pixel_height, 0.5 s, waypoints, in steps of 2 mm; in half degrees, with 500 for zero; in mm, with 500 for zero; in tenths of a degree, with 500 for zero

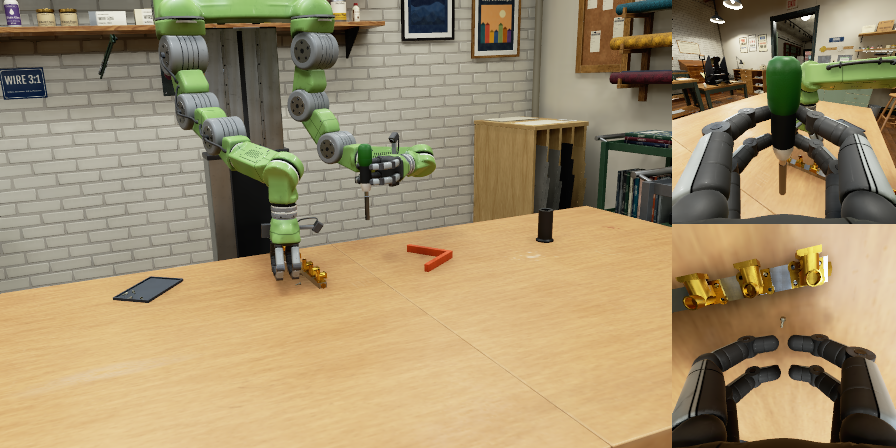R -142 460 1306, -5 100 -1, 24 0 -97, 8, tips 19 -12 130, 18 12 131, -18 12 130, -18 -12 131. L 65 242 1436, -63 -1 -77, -77 2 63, 21, tips 19 18 145, 18 -19 145, -18 -19 145, -18 18 145. Base. Camera 1242, -1 25 97, 100 5 0

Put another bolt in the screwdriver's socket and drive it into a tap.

R285278390500501500501t500500500i500501500m500499500r500500500 L365173500500500500485t500471485i499544472m499544471r499457472 B500500500
